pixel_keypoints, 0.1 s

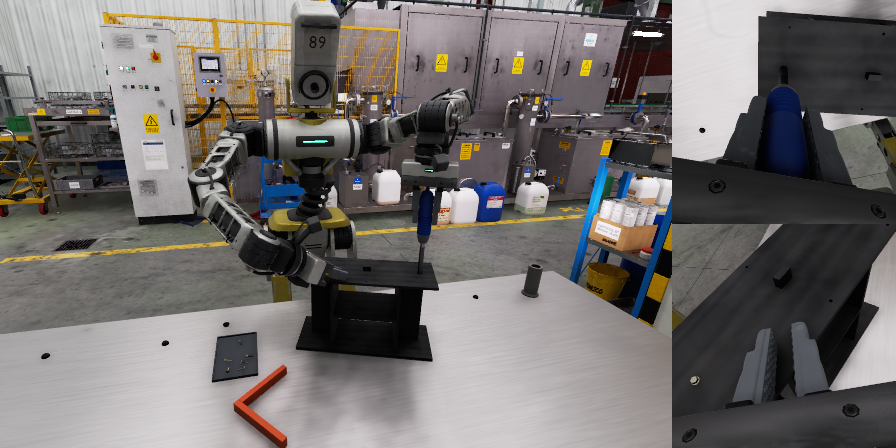R 6 109 782, 69 30 66, 60 27 -75, 14. L 192 -14 766, -1 95 33, -96 -10 26, 30. Base. Camera 570, 1 -94 -34

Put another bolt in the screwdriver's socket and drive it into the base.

R460555500497570500506578500 L593410502583491497592493507 B500500500
